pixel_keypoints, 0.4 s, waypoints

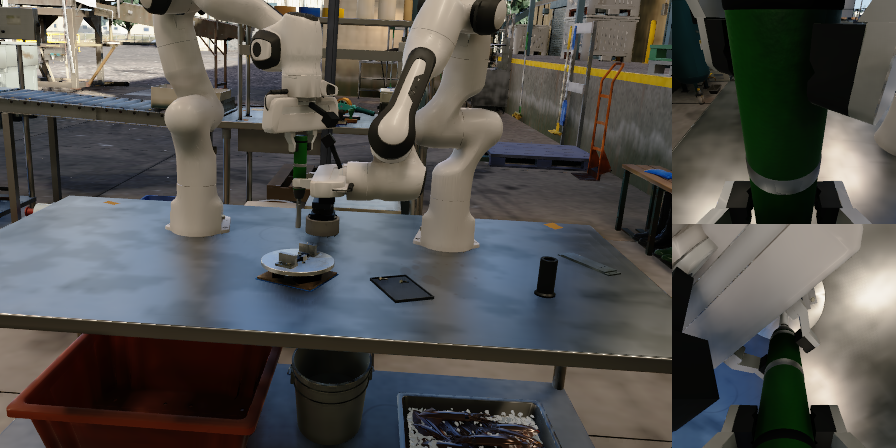R -79 -177 1496, -3 97 25, -70 16 -69, 30. L -83 -101 1518, -100 -3 7, 7 -27 96, 35. Camera 1309, 4 -96 -27

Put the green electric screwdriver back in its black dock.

R465301500476379506452384494 L515435500463432489462434511
